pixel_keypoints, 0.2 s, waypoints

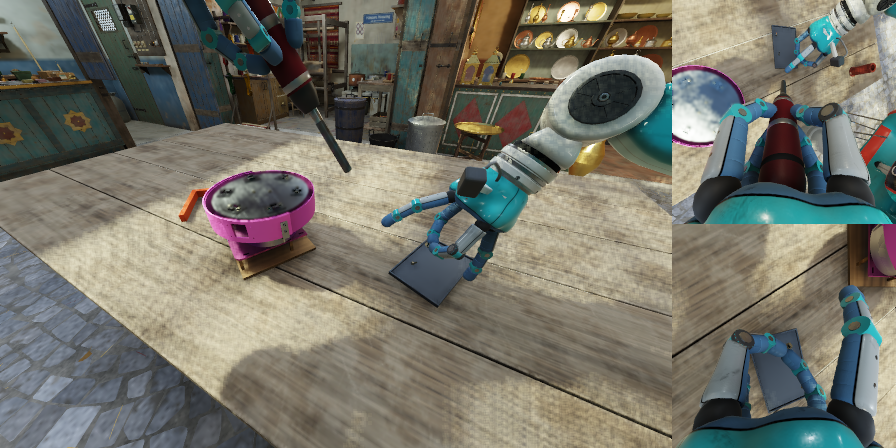R 138 36 326, -51 69 51, 19 -49 85, 0, tips 0 -5 111, 75 0 122, 0 6 111, -75 0 122. L -55 -160 204, 50 69 52, 86 -37 -34, 23, tips 0 18 122, 19 0 122, 0 -18 122, -16 0 122. Base. Head 7 37. Camera 321, 0 -80 -60

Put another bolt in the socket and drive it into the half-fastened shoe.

R674447490591540469588528472t500507494i500500500m500490492r500500500 L299066418450220432428254428t501476485i464500474m506533476r531500479 B500500500 E499500
